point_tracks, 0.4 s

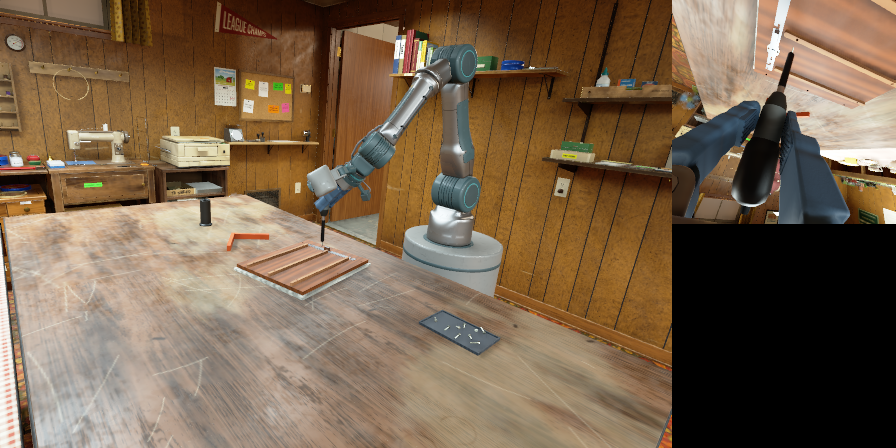R -45 -58 1147, -62 56 56, -53 22 -82, 31. Base. Camera 1213, 7 -96 -28
0: (345.3, 179.3, 1.081)
1: (324.8, 202.4, 1.168)
2: (315.3, 205.5, 1.127)
base: (0.000, 0.000, 0.000)

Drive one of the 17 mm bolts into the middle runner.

0: (344.9, 181.8, 1.083)
1: (323.6, 204.8, 1.167)
2: (315.9, 207.4, 1.133)
